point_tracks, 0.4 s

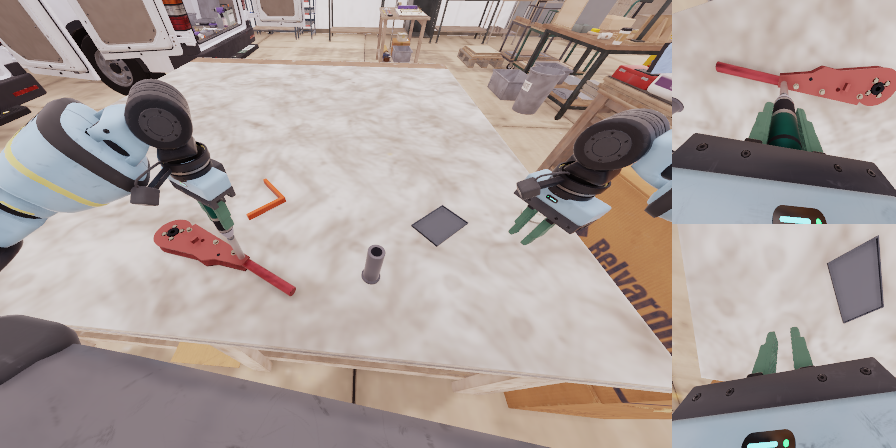R 388 20 466, -1 65 76, -37 -70 61, 19. L -237 -11 459, -1 66 76, -85 -40 34, 30. Base. Head 10 49. Camera 518, 0 -66 -76
0: (566.9, 188.4, 0.376)
1: (529.9, 239.9, 0.455)
2: (513.3, 226.1, 0.478)
10: (191.4, 168.6, 0.368)
11: (211.2, 213.0, 0.467)
12: (227.9, 222.5, 0.451)
base: (0.000, 0.000, 0.000)
head: (0.173, 0.857)

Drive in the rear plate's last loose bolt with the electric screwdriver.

0: (566.6, 188.2, 0.376)
1: (529.7, 239.7, 0.455)
2: (513.1, 225.9, 0.479)
10: (193.1, 171.7, 0.373)
11: (217.4, 217.9, 0.467)
12: (223.9, 221.7, 0.461)
